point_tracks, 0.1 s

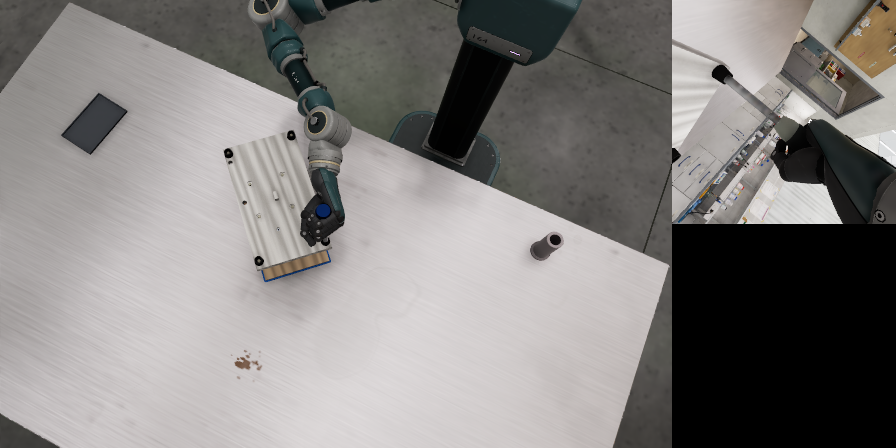R -69 33 1049, -67 73 -14, 74 67 -6, 0, tips 35 65 102, 21 39 66, 6 37 66, -10 33 62, -22 33 57. Base. Camera 1310, 1 -31 -95
0: (341.0, 194.0, 1.066)
1: (294.2, 236.9, 1.050)
2: (302.1, 244.1, 1.049)
3: (0.035, 0.065, 0.102)
4: (0.021, 0.039, 0.066)
5: (0.006, 0.037, 0.066)
6: (-0.010, 0.033, 0.062)
7: (-0.022, 0.033, 0.057)
base: (0.000, 0.000, 0.000)

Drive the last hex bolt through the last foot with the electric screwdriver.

0: (342.3, 193.9, 1.067)
1: (295.5, 236.8, 1.051)
2: (303.4, 244.0, 1.050)
3: (0.035, 0.065, 0.101)
4: (0.021, 0.045, 0.057)
5: (0.005, 0.046, 0.061)
6: (-0.011, 0.043, 0.056)
7: (-0.022, 0.039, 0.049)
